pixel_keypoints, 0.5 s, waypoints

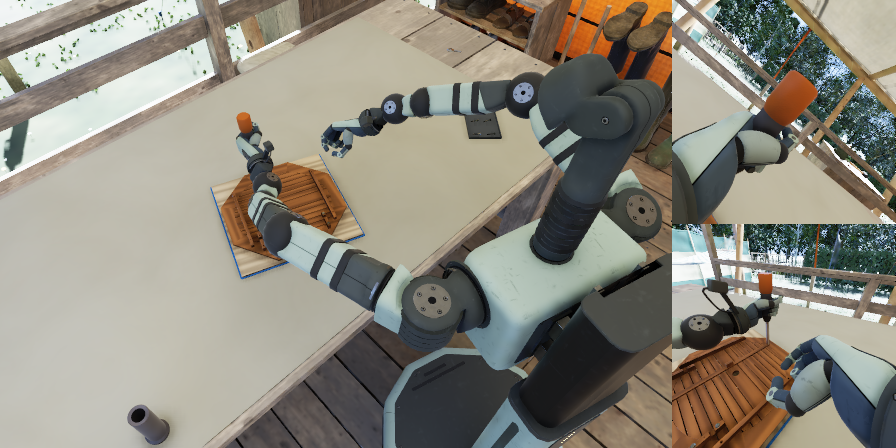R -16 -175 1221, -47 84 27, -69 -54 48, 5, tips 14 26 91, 15 53 92, 5 36 62, -8 34 55. L -205 -258 1273, 30 -79 53, 95 22 -22, 0, tips 29 -53 87, 17 -30 58, 4 -30 58, -8 -28 52. Base. Camera 994, -4 -62 -79

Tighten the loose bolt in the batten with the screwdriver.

R515331501495398502490392499t500501500i500500500m500500500r500500500 L403400499426353499416350500t499498499i501492488m500491489r499490493 B500500500
